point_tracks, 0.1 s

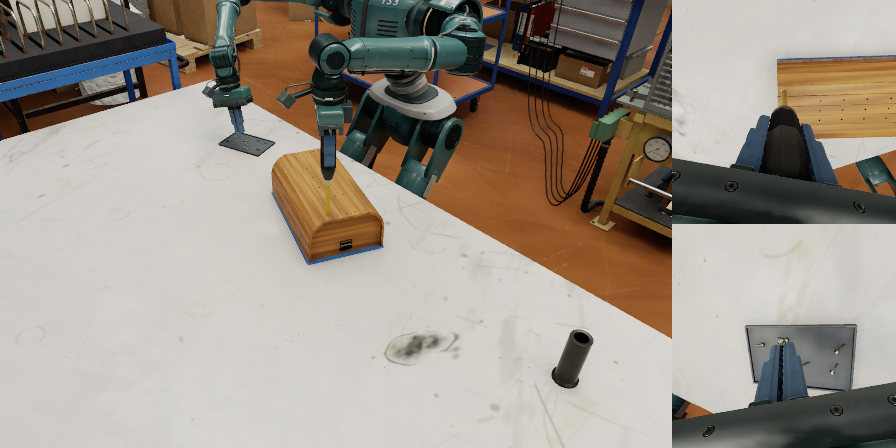R -288 -283 1632, 15 90 42, -93 -2 38, 2. L -16 -140 1112, -1 80 60, -10 -60 79, 31. Base. Camera 1586, 1 -80 -60
0: (229.0, 87.9, 1.582)
1: (241.6, 127.9, 1.628)
2: (235.3, 128.3, 1.636)
10: (327.7, 99.0, 1.040)
11: (326.2, 148.0, 1.133)
12: (328.5, 160.6, 1.092)
base: (0.000, 0.000, 0.000)

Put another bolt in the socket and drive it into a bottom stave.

0: (228.4, 86.9, 1.579)
1: (246.4, 125.9, 1.603)
2: (239.2, 128.3, 1.608)
10: (324.7, 88.7, 1.041)
11: (324.1, 142.1, 1.122)
12: (324.9, 146.9, 1.106)
